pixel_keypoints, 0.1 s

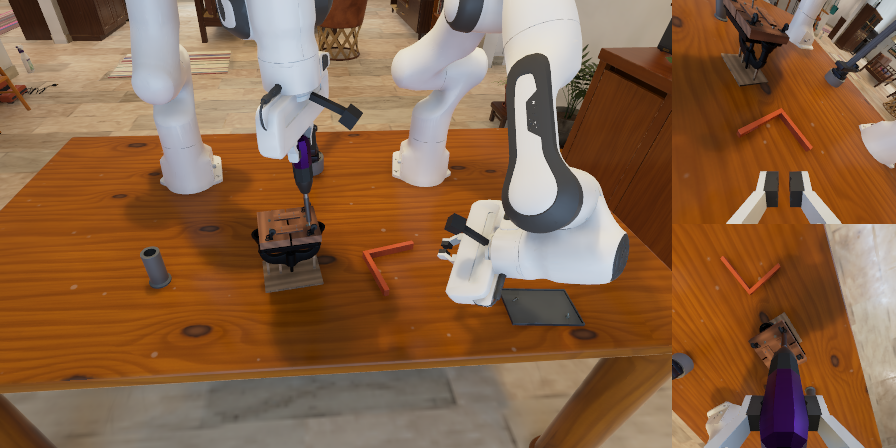R -61 -131 670, 5 75 66, -33 63 -70, 32. L 216 49 768, -68 0 74, 38 -85 35, 9. Camera 669, 1 -78 -63

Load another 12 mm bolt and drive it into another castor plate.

R453287508467381502457400511 L682538494623529500620554499
